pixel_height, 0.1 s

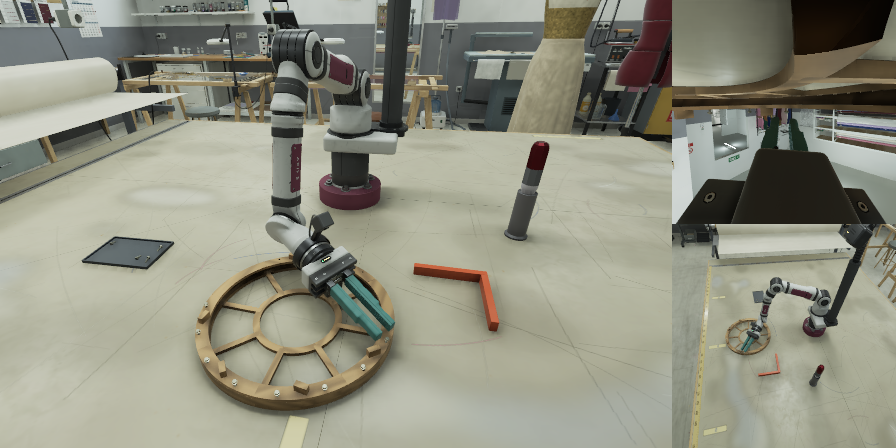R 59 371 359, 62 26 -74, 78 -11 62, 14. Camera 418, 0 49 87, 100 1 0

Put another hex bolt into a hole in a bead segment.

R362315062507504507496
